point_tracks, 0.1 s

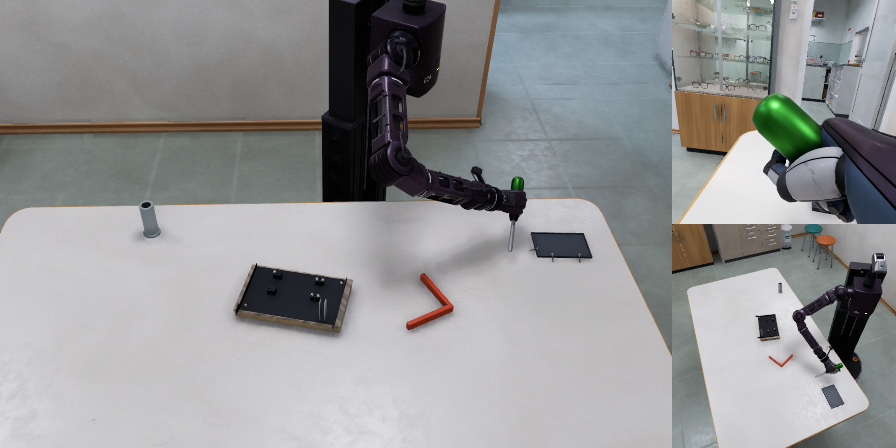R 500 -60 1962, 32 18 93, 95 -5 -32, 0, tips 30 54 86, 17 31 58, 4 29 58, -8 26 54, -18 25 52. Base. Camera 1328, 1 -75 -66
0: (511.1, 192.0, 1.850)
1: (511.3, 201.8, 1.965)
2: (518.6, 201.3, 1.959)
3: (0.030, 0.054, 0.086)
4: (0.017, 0.031, 0.058)
5: (0.004, 0.029, 0.058)
6: (-0.008, 0.026, 0.054)
7: (-0.018, 0.025, 0.052)
base: (0.000, 0.000, 0.000)

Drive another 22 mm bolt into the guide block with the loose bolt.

0: (534.1, 189.0, 1.868)
1: (525.9, 200.2, 1.985)
2: (533.2, 199.5, 1.982)
3: (0.029, 0.055, 0.085)
4: (0.017, 0.039, 0.046)
5: (0.004, 0.040, 0.050)
6: (-0.009, 0.036, 0.046)
7: (-0.017, 0.033, 0.038)
